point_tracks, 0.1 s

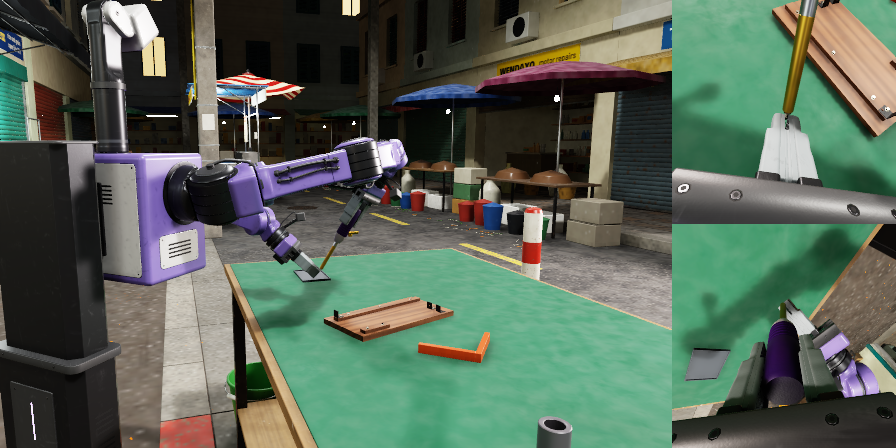R 36 -10 1407, -53 83 16, -50 -16 -85, 31. L -61 132 1431, 74 67 4, -8 15 -99, 2. Base. Camera 1203, 0 -99 -15
0: (371.8, 182.6, 1.388)
1: (352.4, 220.9, 1.429)
2: (343.4, 217.8, 1.386)
10: (281.3, 241.4, 1.425)
11: (312.7, 271.2, 1.420)
12: (313.7, 269.3, 1.441)
base: (0.000, 0.000, 0.000)

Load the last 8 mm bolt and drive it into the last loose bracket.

0: (371.4, 182.6, 1.389)
1: (351.7, 220.9, 1.425)
2: (343.7, 217.9, 1.391)
10: (281.4, 241.2, 1.425)
11: (312.8, 270.9, 1.420)
12: (313.7, 269.1, 1.440)
